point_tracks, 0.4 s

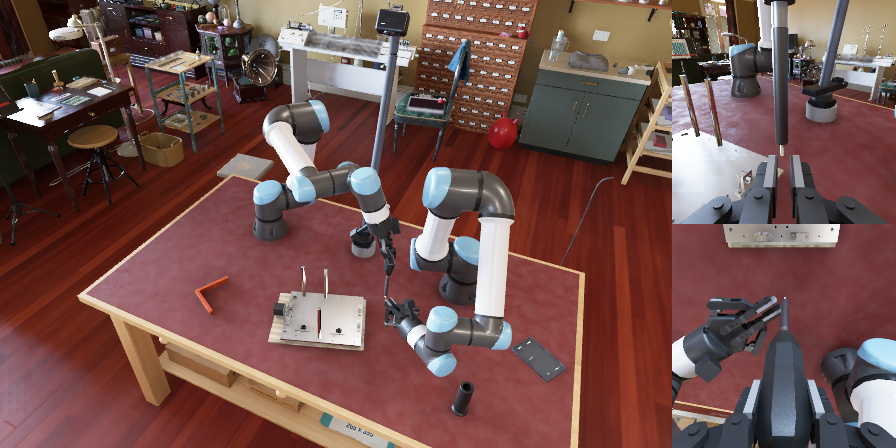R 167 92 1393, 32 77 55, 9 -60 79, 32. L 183 267 1484, -42 -46 79, 91 -24 35, 10. Camera 1252, 2 -79 -61
0: (378.9, 222.7, 1.327)
1: (389.2, 258.3, 1.372)
2: (389.2, 247.3, 1.413)
10: (410.9, 327.4, 1.390)
11: (394.7, 302.7, 1.490)
12: (386.8, 305.5, 1.479)

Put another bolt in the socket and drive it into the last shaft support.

0: (364.5, 221.0, 1.336)
1: (375.3, 255.5, 1.385)
2: (375.6, 246.6, 1.419)
10: (425.3, 331.1, 1.374)
11: (406.6, 308.8, 1.478)
12: (399.0, 310.7, 1.465)
